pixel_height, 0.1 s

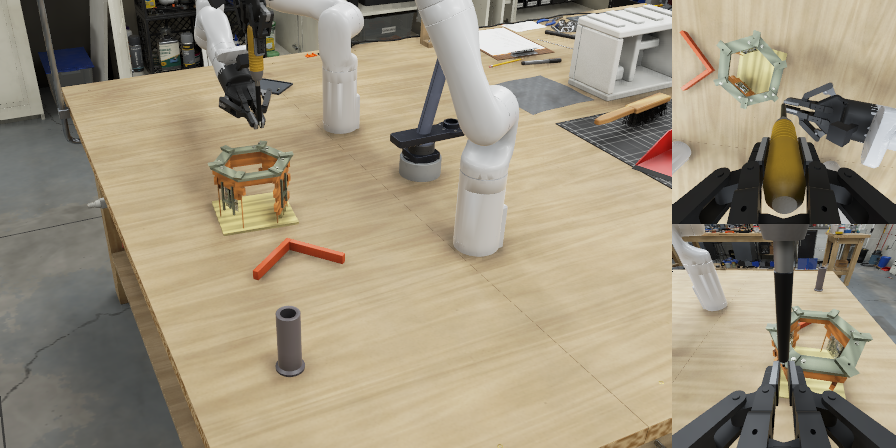R -179 656 1560, 41 42 -81, -89 0 -45, 9. L -169 476 1538, 0 100 0, -55 0 83, 30. Camera 827, 0 51 86, 100 0 0

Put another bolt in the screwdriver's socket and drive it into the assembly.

R255119168500500500501 L254040353500500500470
